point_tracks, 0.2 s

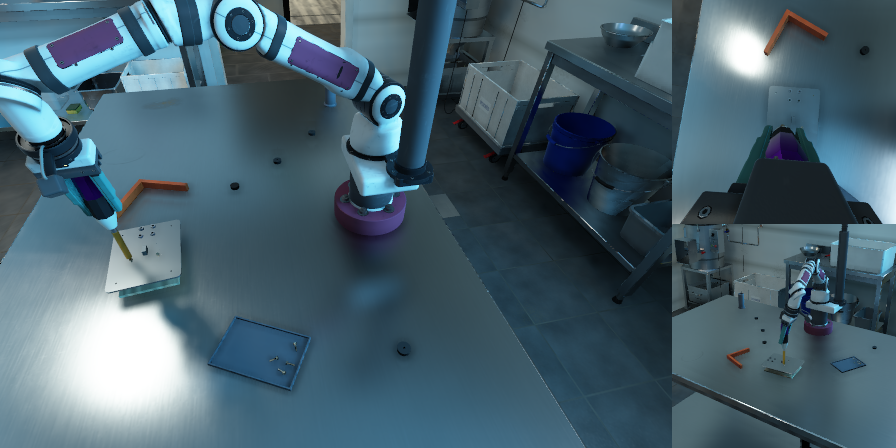R -407 -31 637, -8 54 84, 96 -19 22, 33. Camera 588, 0 -73 -68
0: (64.0, 158.0, 0.536)
1: (84.3, 208.2, 0.631)
2: (117.7, 202.6, 0.643)

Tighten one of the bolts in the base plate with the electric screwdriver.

0: (64.5, 159.5, 0.537)
1: (87.7, 208.9, 0.633)
2: (114.9, 204.3, 0.642)
